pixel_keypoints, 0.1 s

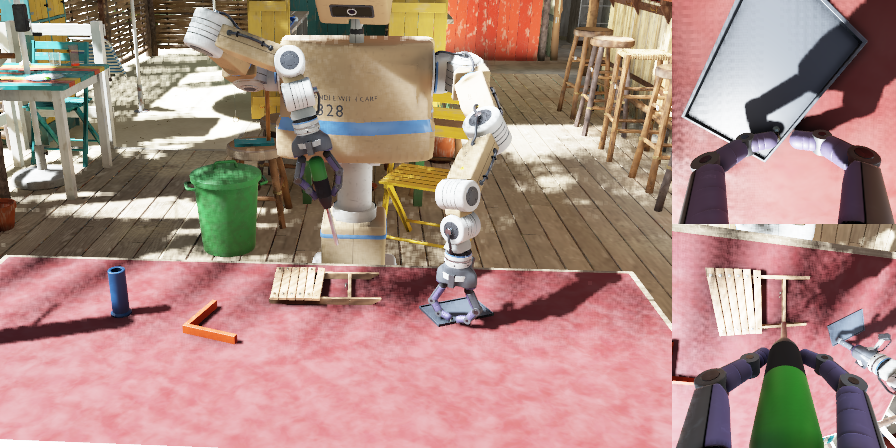R -29 -74 1683, 24 92 32, 97 -20 -14, 28, tips 0 -22 145, 0 23 146. L 270 225 1654, -1 93 37, 87 19 -46, 11, tips 0 14 129, 0 -14 131. Base. Camera 828, 0 -93 -37

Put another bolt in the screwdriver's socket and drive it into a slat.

R474378500480453499494448500t500526488i500461479 L619577501624650501608644502t500506505i500500500 B500500500
